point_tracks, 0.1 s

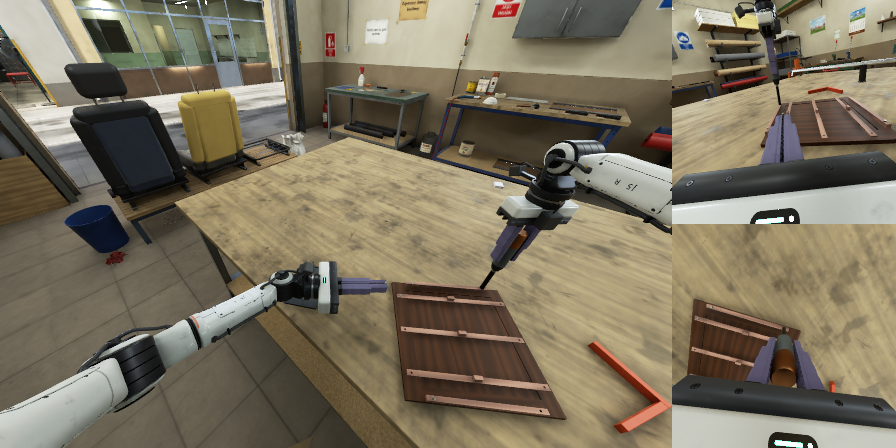R 430 79 573, 0 77 64, 100 -3 4, 30. L 120 164 591, 100 3 8, 5 62 -78, 2. Base. Camera 1340, 0 -78 -62
0: (529.4, 217.1, 0.497)
1: (493.8, 254.4, 0.572)
2: (512.8, 253.7, 0.574)
10: (335.3, 285.0, 0.581)
11: (381.5, 288.7, 0.583)
12: (379.8, 281.8, 0.600)
base: (0.000, 0.000, 0.000)

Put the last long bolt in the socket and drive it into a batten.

0: (529.6, 217.1, 0.496)
1: (499.6, 254.3, 0.572)
2: (507.3, 254.1, 0.573)
10: (335.5, 285.0, 0.581)
11: (381.5, 288.4, 0.584)
12: (379.9, 282.0, 0.600)
